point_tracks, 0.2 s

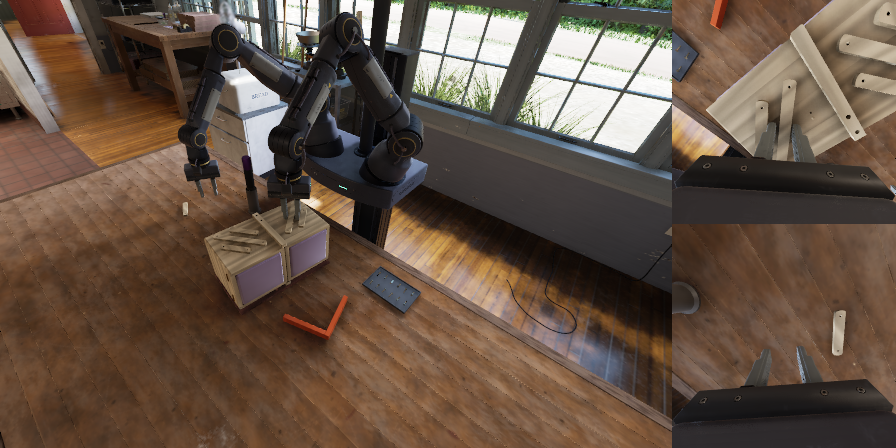R -479 -118 1128, -4 75 66, -94 20 -29, 36. L -128 -27 864, -4 76 65, -100 -5 -1, 23. Base. Camera 725, 5 -76 -65
0: (199.8, 163.5, 1.049)
1: (215.7, 190.4, 1.136)
2: (199.8, 192.9, 1.120)
10: (288.1, 178.1, 0.786)
11: (283.1, 213.2, 0.864)
12: (298.0, 214.0, 0.865)
base: (0.000, 0.000, 0.000)

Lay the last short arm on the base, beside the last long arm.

0: (196.8, 164.2, 1.046)
1: (213.0, 191.1, 1.133)
2: (197.1, 193.6, 1.117)
10: (288.3, 173.4, 0.777)
11: (283.3, 209.4, 0.855)
12: (298.2, 210.2, 0.855)
